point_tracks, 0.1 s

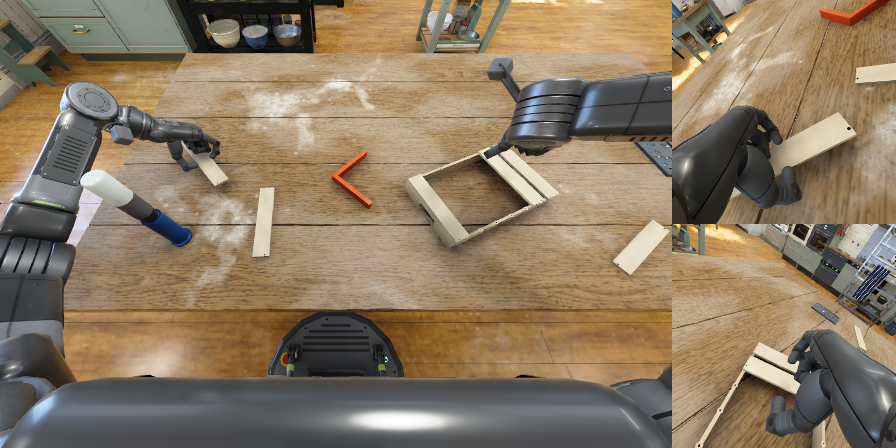R 371 -169 495, 4 17 98, 90 -44 4, 30, tips 16 16 107, 16 78 108, 6 44 74, -10 40 66, -21 39 59. L -349 -163 604, 13 56 82, -76 59 -28, 20, tips 17 -22 107, 17 -70 108, 6 -45 63, -10 -43 56, -22 -42 51. Base. Head 0 53. Camera 1247, 0 -46 -89
0: (552.6, 109.9, 0.376)
1: (493.2, 151.1, 0.494)
2: (512.8, 141.4, 0.495)
3: (0.016, 0.016, 0.107)
4: (0.016, 0.078, 0.108)
5: (0.006, 0.044, 0.074)
6: (-0.010, 0.040, 0.066)
7: (-0.021, 0.039, 0.059)
10: (173.4, 120.9, 0.506)
11: (198.6, 166.3, 0.598)
12: (212.3, 158.7, 0.609)
13: (0.017, -0.022, 0.107)
14: (0.017, -0.070, 0.108)
15: (0.006, -0.045, 0.063)
16: (-0.010, -0.043, 0.056)
17: (-0.022, -0.042, 0.051)
base: (0.000, 0.000, 0.000)
head: (0.001, 0.931)

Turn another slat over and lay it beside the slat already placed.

0: (562.5, 100.1, 0.360)
1: (498.5, 144.8, 0.477)
2: (518.8, 134.7, 0.479)
5: (0.006, 0.044, 0.073)
6: (-0.010, 0.040, 0.065)
7: (-0.022, 0.040, 0.059)
10: (167.8, 113.6, 0.489)
11: (197.4, 159.8, 0.584)
12: (206.1, 155.0, 0.591)
13: (0.017, -0.029, 0.104)
14: (0.018, -0.061, 0.105)
17: (-0.021, -0.042, 0.051)
